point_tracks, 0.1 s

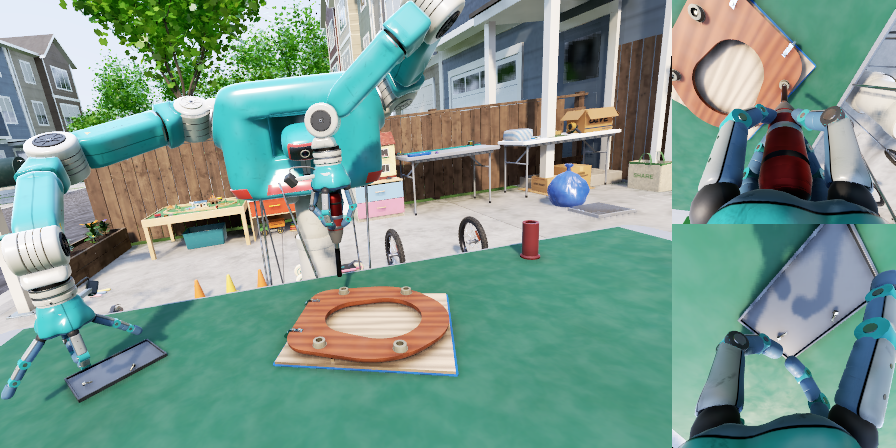R -443 245 615, 13 95 27, 75 8 -65, 9, tips 0 -11 111, 96 0 108, 0 11 111, -96 0 109. L -2 -4 769, 11 96 25, -94 2 34, 24, tips 0 19 121, 18 0 122, 0 -18 122, -19 0 122. Base. Camera 382, -12 -96 -25
0: (57.4, 302.0, 0.583)
1: (78.9, 360.7, 0.625)
2: (83.6, 366.3, 0.606)
3: (0.000, -0.011, 0.111)
4: (0.096, 0.000, 0.108)
5: (0.000, 0.011, 0.111)
6: (-0.096, 0.000, 0.109)
10: (327.7, 166.1, 0.739)
11: (324.8, 221.4, 0.777)
12: (343.7, 220.9, 0.762)
13: (0.000, 0.019, 0.121)
14: (0.018, 0.000, 0.122)
15: (0.000, -0.018, 0.122)
16: (-0.019, 0.000, 0.122)
base: (0.000, 0.000, 0.000)

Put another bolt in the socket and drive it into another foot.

0: (58.0, 301.9, 0.584)
1: (79.3, 360.6, 0.625)
2: (84.0, 366.2, 0.607)
6: (-0.096, 0.000, 0.108)
10: (327.6, 165.6, 0.739)
11: (327.8, 220.9, 0.774)
12: (340.4, 220.5, 0.764)
13: (0.000, -0.006, 0.104)
14: (-0.018, -0.002, 0.093)
15: (0.000, 0.019, 0.092)
16: (0.017, -0.002, 0.093)
